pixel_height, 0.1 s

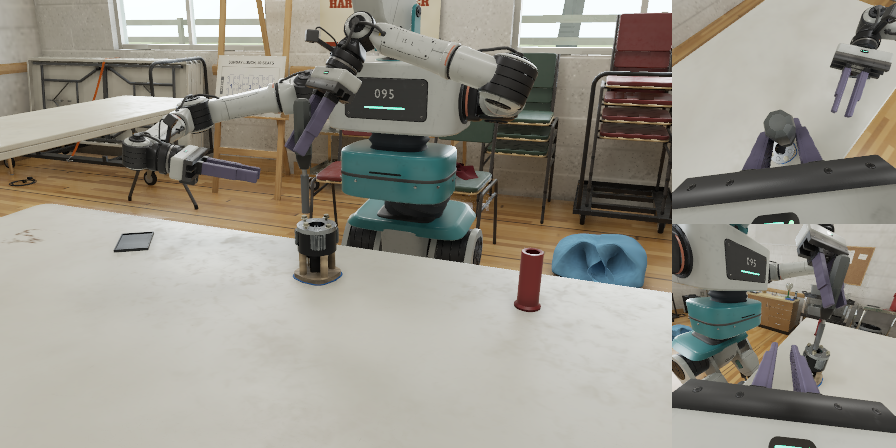R -185 328 1281, 98 19 -5, -6 0 -100, 23. L -80 244 1170, -51 82 -26, -45 1 89, 33. Base. Camera 515, 0 33 94, 100 1 0

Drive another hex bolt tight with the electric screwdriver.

R252173187 L295145271500500500467 B500500500
